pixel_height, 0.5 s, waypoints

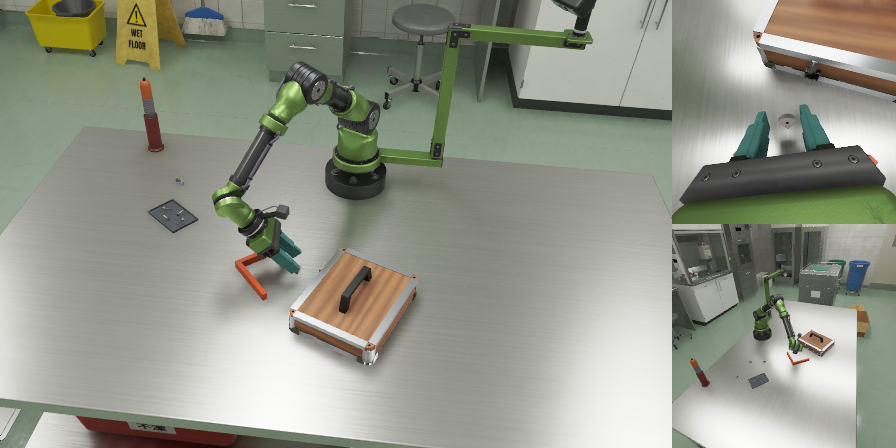R -70 1058 1133, 65 76 -1, 0 -1 -100, 44. Camera 1092, 2 64 77, 100 -3 0

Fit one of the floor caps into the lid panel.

R292264015500509500496
